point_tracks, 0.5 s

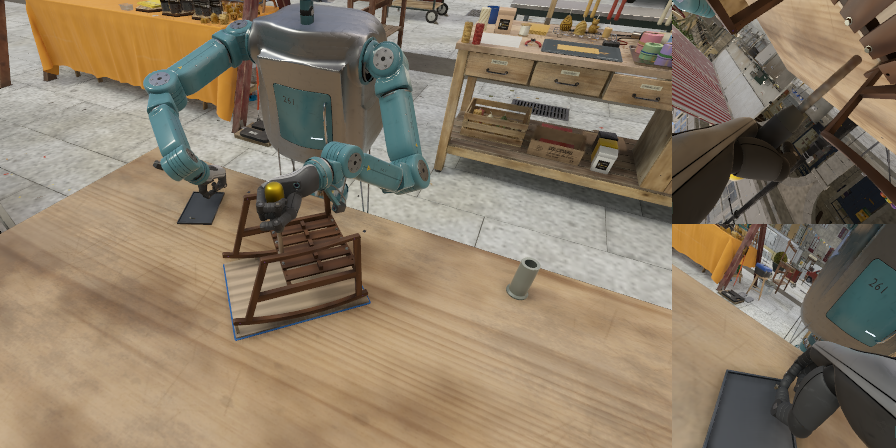R -362 -87 1118, -14 66 74, 50 -60 63, 0, tips 18 40 106, 19 53 107, 7 44 69. L -112 0 634, -11 66 -74, 99 9 -6, 0, tips 35 -63 103, 20 -36 69, 5 -35 68. Base. Camera 678, 1 -76 -65
0: (209.1, 162.4, 1.029)
1: (211.2, 195.6, 1.111)
2: (216.0, 191.9, 1.124)
3: (0.018, 0.040, 0.106)
4: (0.019, 0.053, 0.107)
5: (0.007, 0.044, 0.069)
10: (283.7, 182.0, 0.723)
11: (274.7, 223.7, 0.633)
12: (263.1, 222.6, 0.634)
13: (0.035, -0.063, 0.103)
14: (0.020, -0.036, 0.069)
15: (0.005, -0.035, 0.068)
base: (0.000, 0.000, 0.000)

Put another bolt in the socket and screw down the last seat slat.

0: (211.6, 156.8, 1.016)
1: (212.3, 189.7, 1.100)
2: (217.5, 186.3, 1.112)
3: (0.018, 0.043, 0.105)
4: (0.019, 0.051, 0.106)
5: (0.007, 0.044, 0.067)
10: (283.2, 177.7, 0.717)
11: (274.1, 219.3, 0.628)
12: (262.3, 218.3, 0.629)
13: (0.034, -0.065, 0.102)
14: (0.021, -0.046, 0.055)
15: (0.006, -0.047, 0.057)
